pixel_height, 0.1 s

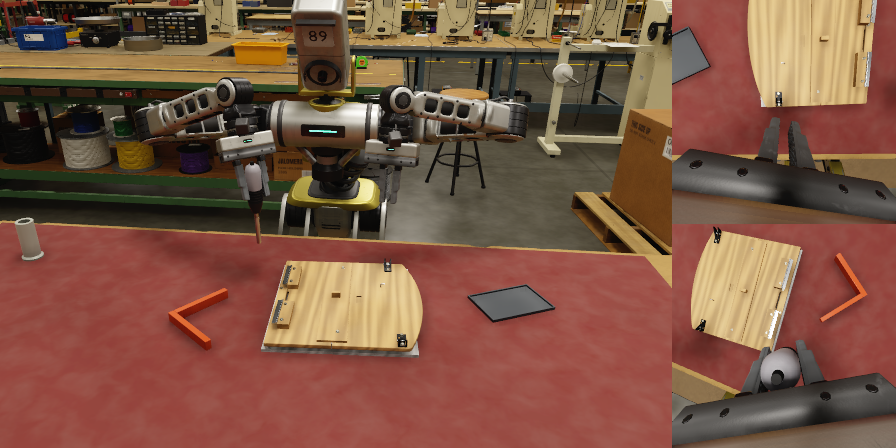R -166 420 1061, 19 93 -31, -90 5 -43, 33. L 116 448 1107, -6 98 -20, -95 0 31, 14. Base. Camera 628, 0 42 91, 100 0 0

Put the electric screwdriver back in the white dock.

R231188212506519501491 L387196180
